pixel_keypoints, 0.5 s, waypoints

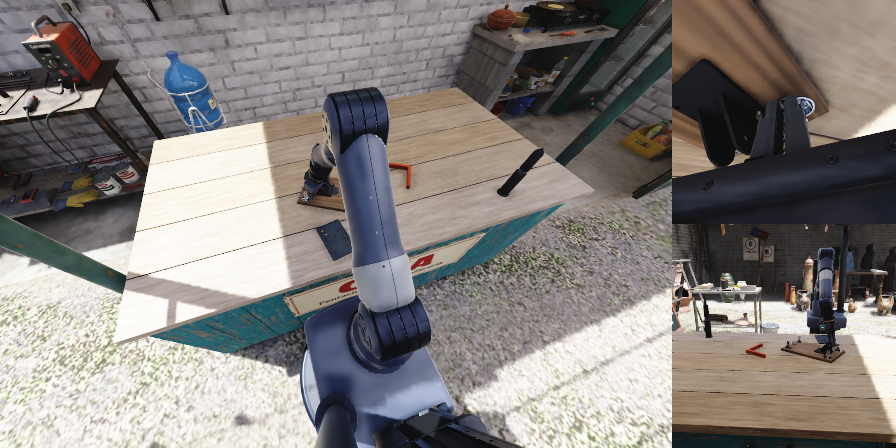R -94 -117 892, -25 42 87, -51 71 -49, 5. Base. Camera 1469, 0 -57 -82

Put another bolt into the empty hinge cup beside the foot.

R481429504476454501475457507 B500500500
